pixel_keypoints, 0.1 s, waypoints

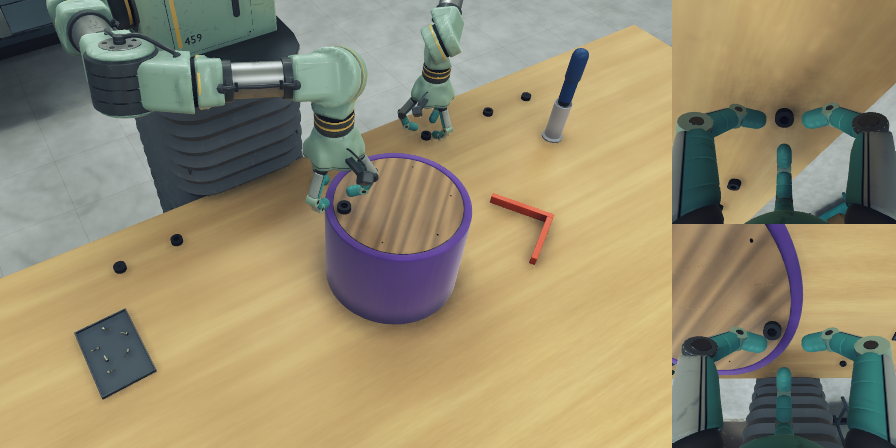R -4 -49 1027, -1 65 76, -100 0 -2, 43, tips 0 -29 133, 26 15 133, -25 15 133. L 213 -221 1441, -1 65 76, -100 1 -2, 44, tips 0 30 132, 26 -15 133, -26 -15 132. Base. Camera 973, 0 -65 -76

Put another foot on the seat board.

R451373498472453498437454498t500499500i499500500m500500500 L595304510575366509602366509t500500501i500500500m500500500 B500500500
